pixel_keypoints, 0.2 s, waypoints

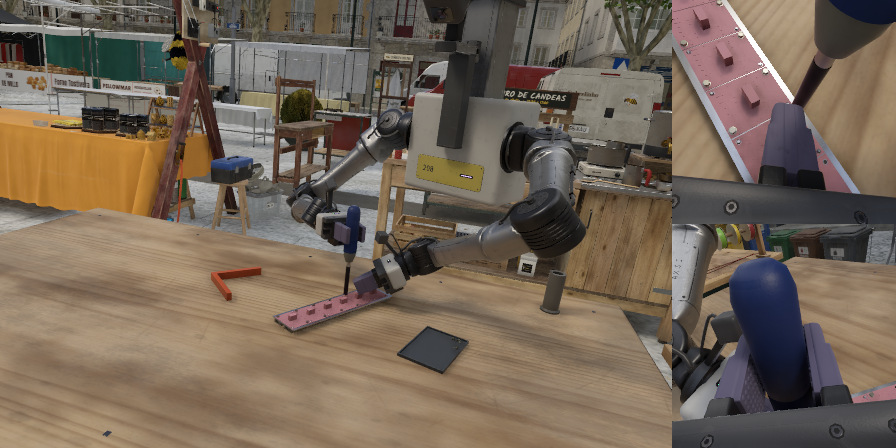R 41 24 1106, 49 27 -83, -87 6 -50, 31. L 58 148 1140, -91 41 5, -7 -29 95, 0. Base. Camera 501, 9 -96 -28

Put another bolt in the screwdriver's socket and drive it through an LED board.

R493494499520514492513515506 L568562501522588504523595498 B500500500
